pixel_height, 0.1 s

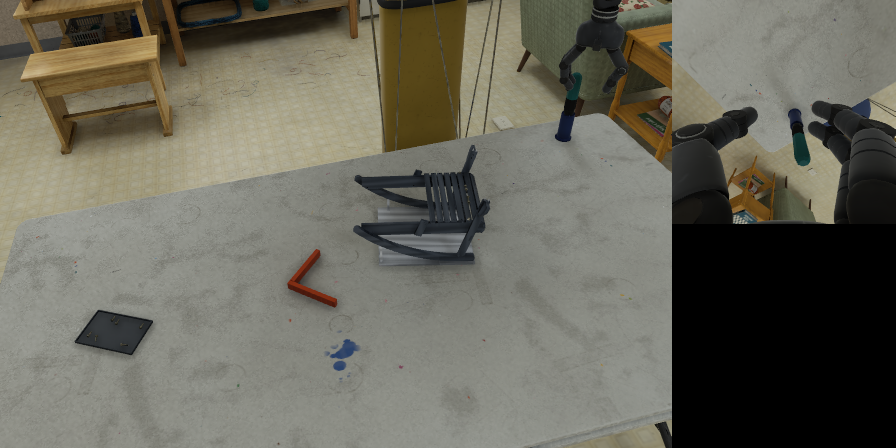R 620 796 1406, 1 100 -1, -89 1 46, 69, tips 0 -47 175, 15 45 176, -15 45 176. Base. Camera 1038, -5 66 75, 100 7 0

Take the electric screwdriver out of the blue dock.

R586078247500518500500t500500500i500500500m500500500 B500500500
